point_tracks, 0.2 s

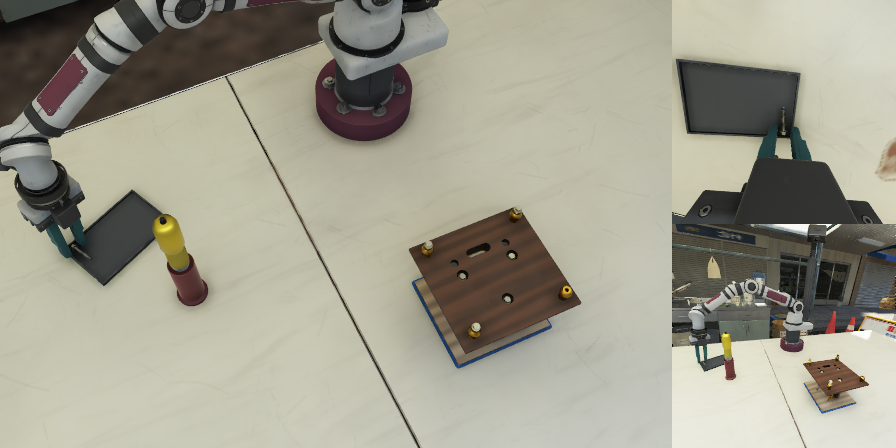R -416 32 1115, -6 55 83, -63 63 -46, 19. Camera 1005, 0 -49 -87
0: (50.1, 199.0, 1.015)
1: (81.1, 235.3, 1.124)
2: (61.5, 251.0, 1.106)

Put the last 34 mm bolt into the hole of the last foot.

0: (50.9, 199.3, 1.016)
1: (77.2, 239.3, 1.120)
2: (67.0, 247.5, 1.111)
